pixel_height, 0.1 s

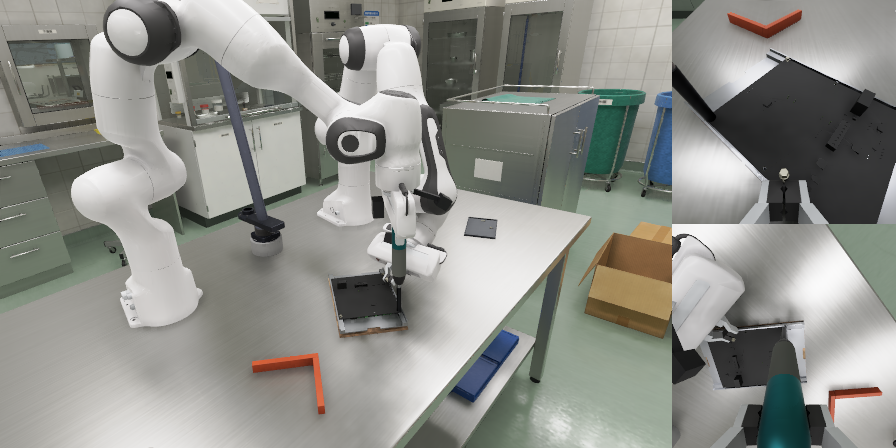R 111 368 760, 1 100 0, 2 0 -100, 31. L 110 546 870, -57 57 -59, -72 0 69, 2. Camera 585, -2 41 91, 100 5 0

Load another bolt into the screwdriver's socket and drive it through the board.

R397231220501500502469 L389278037500500500498
